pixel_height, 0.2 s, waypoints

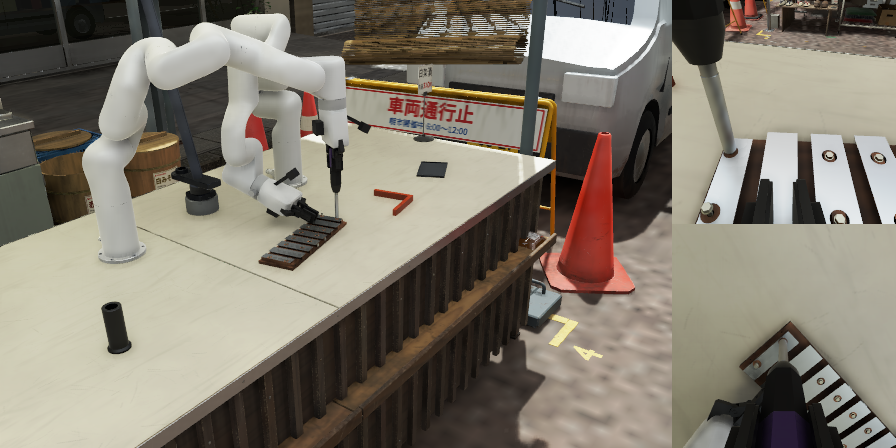R -21 562 1685, 1 100 -1, 36 -1 -93, 28. L -102 715 1672, 85 37 -38, -40 0 -91, 13. Camera 757, -1 41 91, 100 3 0

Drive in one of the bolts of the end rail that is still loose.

R334162187500499499472 L307215034501501502501
